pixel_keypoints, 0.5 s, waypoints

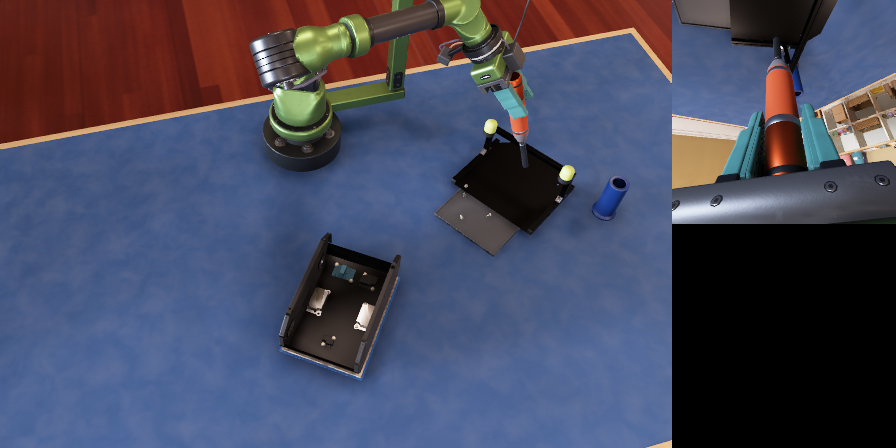R 328 -216 1165, 60 60 53, 35 -79 51, 34. Camera 1086, 0 -57 -82

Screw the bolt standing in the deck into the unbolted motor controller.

R614265515627349538630338523
